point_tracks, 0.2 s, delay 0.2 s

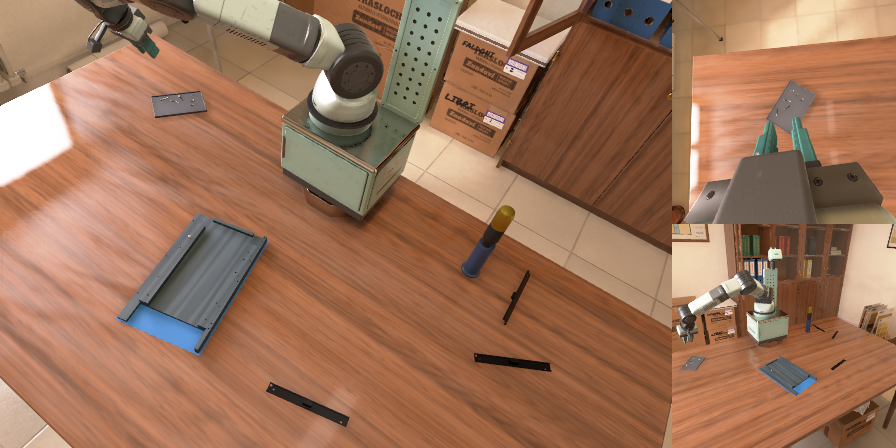R -484 -451 1224, 14 20 97, 87 44 -21, 24. Camera 1703, 12 -62 -78
0: (120.5, 19.3, 1.108)
1: (140.5, 44.9, 1.229)
2: (154.1, 51.1, 1.220)

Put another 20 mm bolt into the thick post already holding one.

0: (123.4, 46.7, 1.202)
1: (148.7, 63.3, 1.323)
2: (159.5, 70.3, 1.310)
